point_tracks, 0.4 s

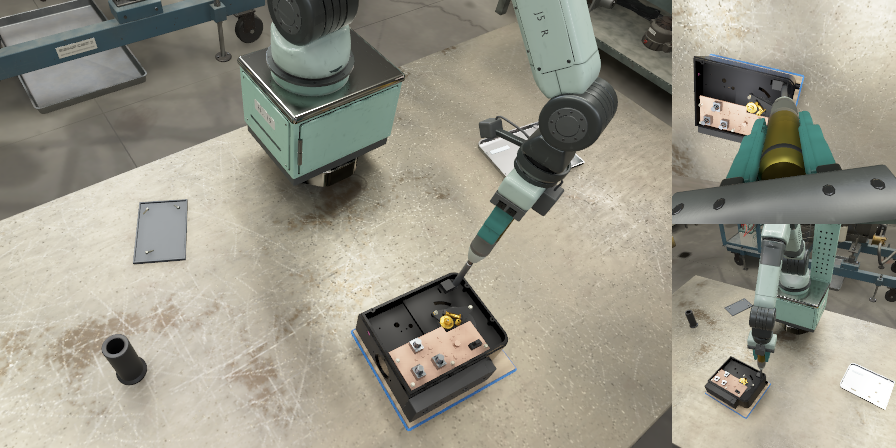R 245 4 774, -21 61 76, 62 -52 59, 33. Camera 829, 8 -60 -80
0: (533.5, 171.6, 0.682)
1: (486.4, 234.5, 0.759)
2: (501.4, 216.7, 0.789)

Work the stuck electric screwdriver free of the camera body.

0: (534.4, 170.2, 0.682)
1: (492.5, 228.1, 0.768)
2: (498.3, 221.1, 0.780)
